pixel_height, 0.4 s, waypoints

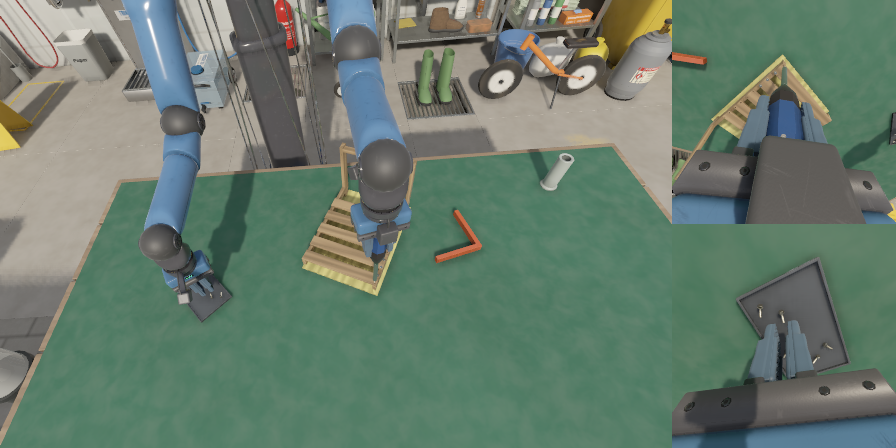R -389 764 355, 1 100 1, -86 1 -51, 11. L 47 560 340, -1 100 1, -96 0 -26, 34. Base. Camera 802, -5 81 58, 100 6 0

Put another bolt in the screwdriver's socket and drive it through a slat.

R206289024500500500503 L377245232500500500490 B500499500
